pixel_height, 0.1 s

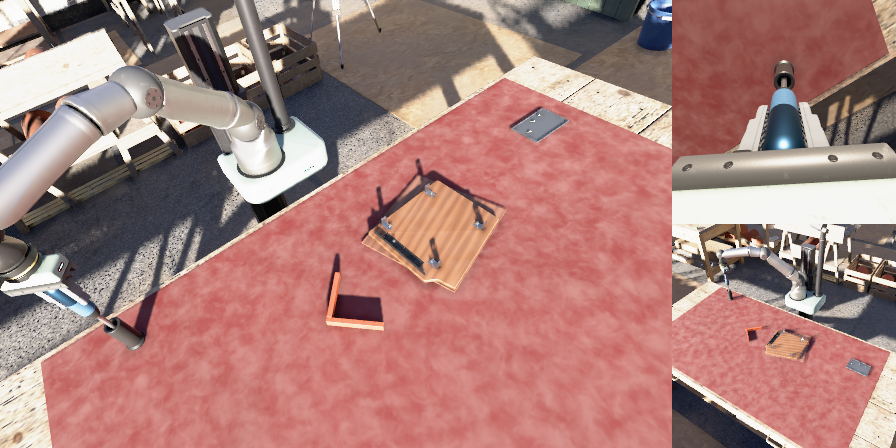R -618 584 340, 0 100 0, -100 0 -9, 32. Base. Camera 808, -11 77 62, 99 15 0

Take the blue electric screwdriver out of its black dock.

R068286261500500500469
